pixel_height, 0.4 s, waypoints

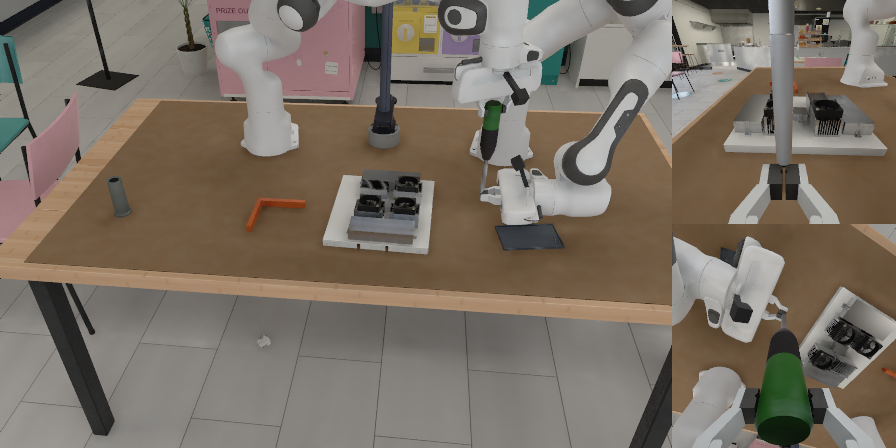R 333 605 1260, 1 100 -1, -95 0 -31, 37. L 342 836 1262, -99 1 14, 14 0 99, 2. Camera 939, -2 59 81, 100 3 0

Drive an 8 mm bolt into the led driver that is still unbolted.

R492109332500500500463 L484194105500500500502
